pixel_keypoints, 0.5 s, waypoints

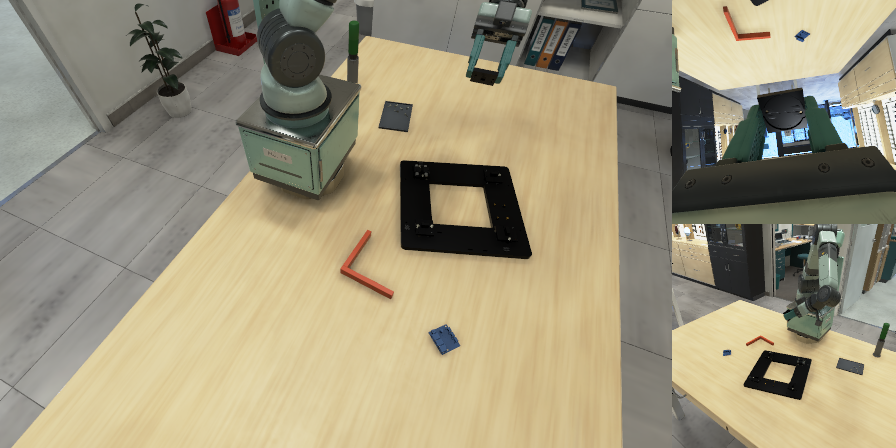R 295 -300 716, -30 95 2, 93 30 -22, 46. Camera 743, -1 -61 -79

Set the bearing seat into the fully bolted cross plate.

R646183471624284516652284537
